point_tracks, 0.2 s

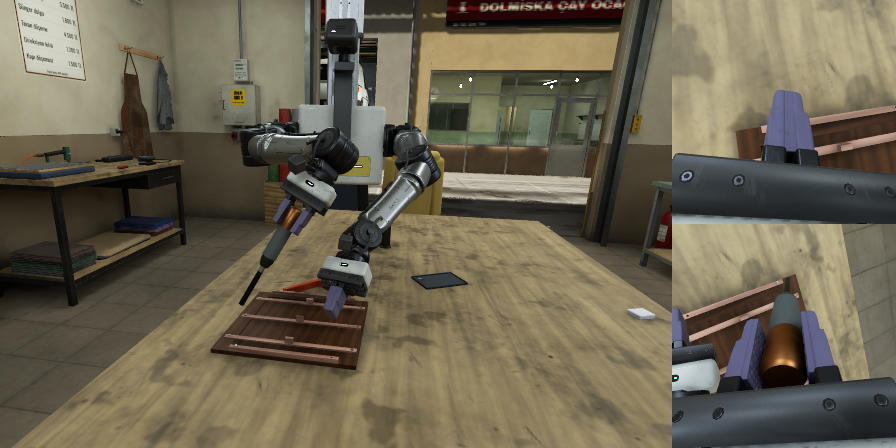R -94 -1 762, -54 84 -8, -84 -52 17, 30. L -8 165 751, -36 76 -54, -90 -13 42, 0. Base. Camera 1235, 2 -97 -25
0: (320.2, 172.0, 0.771)
1: (297.7, 229.0, 0.757)
2: (277.1, 215.8, 0.766)
10: (351.5, 257.7, 0.815)
11: (326.3, 306.7, 0.755)
12: (335.5, 308.9, 0.747)
base: (0.000, 0.000, 0.000)

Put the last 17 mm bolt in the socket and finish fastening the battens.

0: (321.9, 171.7, 0.771)
1: (293.2, 224.7, 0.760)
2: (284.9, 219.4, 0.763)
10: (353.0, 257.7, 0.815)
11: (328.1, 306.7, 0.755)
12: (337.3, 309.0, 0.746)
base: (0.001, 0.002, 0.076)
